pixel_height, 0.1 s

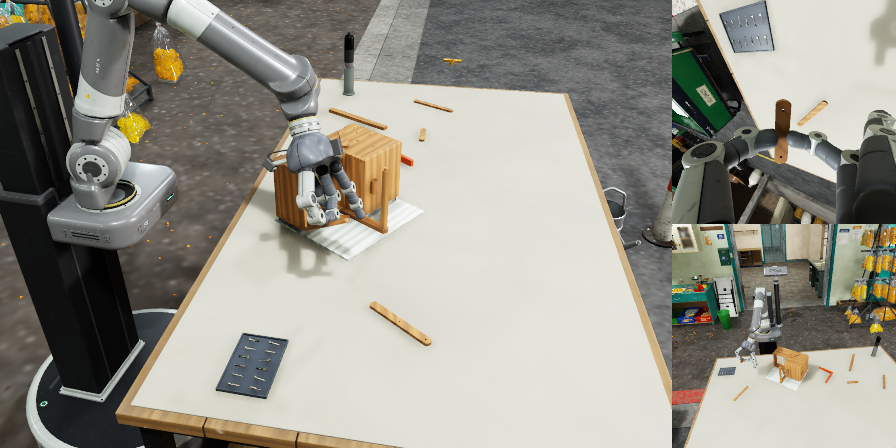R -19 643 981, 22 83 -51, 38 41 83, 9, tips 0 -19 158, 30 113 167, 0 13 160, -30 110 168. Base. Camera 855, 0 55 84, 100 0 0

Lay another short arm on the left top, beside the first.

R324202228510495504491t500502499i500504497m500498498r500500500
